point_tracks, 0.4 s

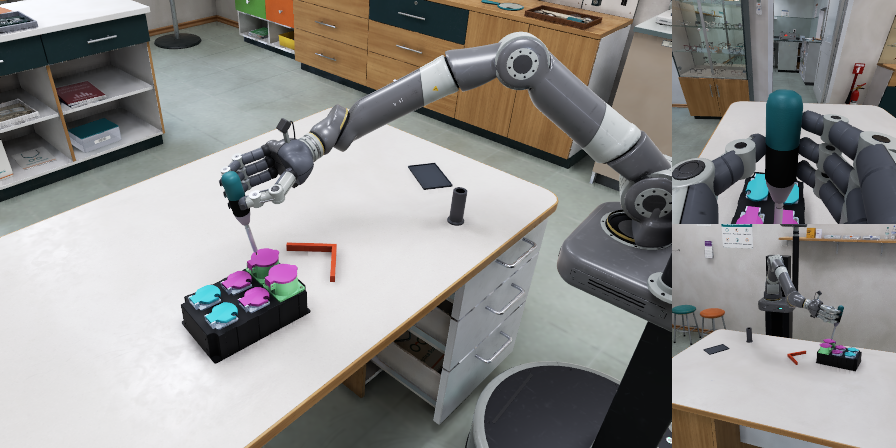R -193 -59 1143, -73 55 -41, -67 -43 60, 29, tips 0 -29 176, 30 24 178, 0 24 178, -30 24 178. Base. Camera 915, 1 -82 -57
0: (284.7, 163.4, 1.192)
1: (246.2, 198.7, 1.128)
2: (232.3, 188.8, 1.158)
3: (0.000, -0.029, 0.176)
4: (0.030, 0.024, 0.178)
5: (0.000, 0.024, 0.178)
6: (-0.030, 0.024, 0.178)
base: (0.000, 0.000, 0.000)

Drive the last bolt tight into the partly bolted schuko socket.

0: (267.4, 194.0, 1.169)
1: (215.6, 215.4, 1.106)
2: (209.1, 207.0, 1.130)
3: (0.000, -0.003, 0.165)
4: (0.030, 0.012, 0.173)
5: (0.000, 0.010, 0.173)
6: (-0.030, 0.010, 0.173)
